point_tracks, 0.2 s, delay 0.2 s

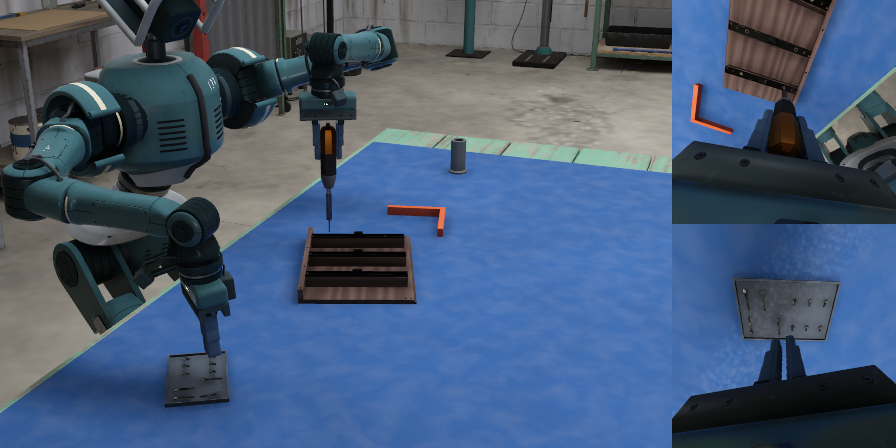R -192 189 1404, 8 92 39, -39 -33 86, 8. L -16 -143 1821, 1 92 38, -100 3 -4, 32. Base. Camera 747, -1 -93 -37
0: (200.7, 275.5, 1.357)
1: (213.6, 349.0, 1.392)
2: (208.7, 341.0, 1.415)
10: (326.5, 93.2, 1.775)
11: (314.4, 151.9, 1.820)
12: (340.1, 151.4, 1.822)
base: (0.000, 0.000, 0.000)

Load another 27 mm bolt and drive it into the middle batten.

0: (203.3, 285.2, 1.356)
1: (210.2, 359.9, 1.387)
2: (208.6, 350.8, 1.414)
10: (326.4, 92.5, 1.775)
11: (322.2, 151.1, 1.820)
12: (332.2, 150.9, 1.821)
